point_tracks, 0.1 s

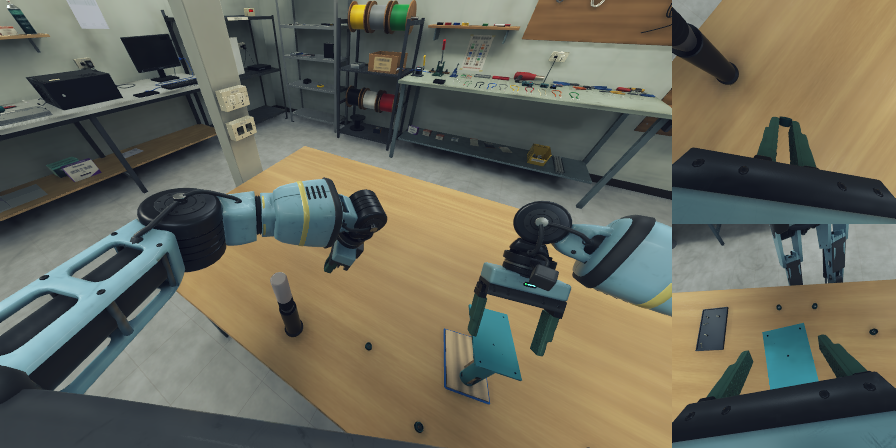R 302 201 400, -19 97 12, -95 -21 24, 92. L -17 109 598, -37 64 67, 12 -68 72, 15. Base. Camera 602, 0 -72 -69
0: (523.3, 272.0, 0.386)
1: (540.3, 346.4, 0.387)
2: (469.7, 325.6, 0.413)
10: (347.2, 237.0, 0.518)
11: (329.6, 258.5, 0.611)
12: (327.7, 269.3, 0.586)
base: (0.000, 0.000, 0.000)

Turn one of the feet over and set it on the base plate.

0: (524.4, 272.9, 0.384)
1: (541.3, 347.6, 0.386)
2: (470.5, 326.6, 0.412)
10: (347.6, 237.3, 0.516)
11: (329.4, 261.0, 0.604)
12: (328.4, 267.1, 0.590)
base: (-0.021, -0.012, 0.000)
